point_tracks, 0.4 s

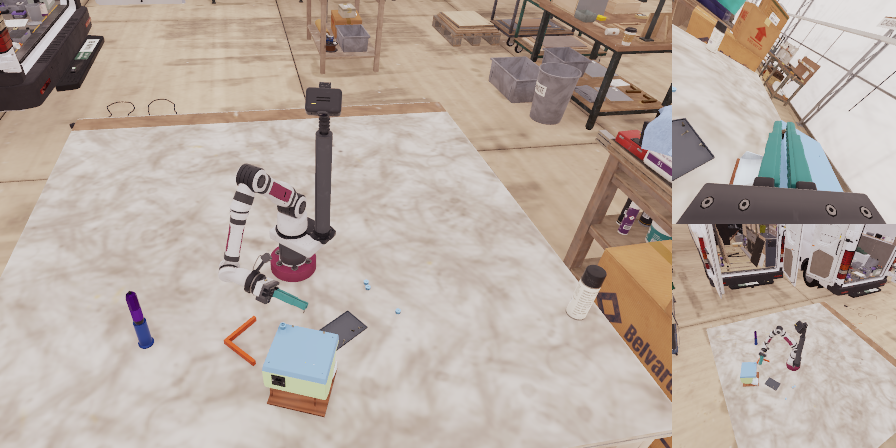R -93 228 1395, 90 37 -23, -27 6 -96, 6. Camera 1292, 3 -78 -63
0: (264.8, 286.7, 1.423)
1: (303.3, 303.0, 1.408)
2: (300.2, 305.0, 1.383)

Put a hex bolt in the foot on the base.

0: (261.7, 283.3, 1.416)
1: (296.4, 304.4, 1.382)
2: (292.4, 306.8, 1.365)
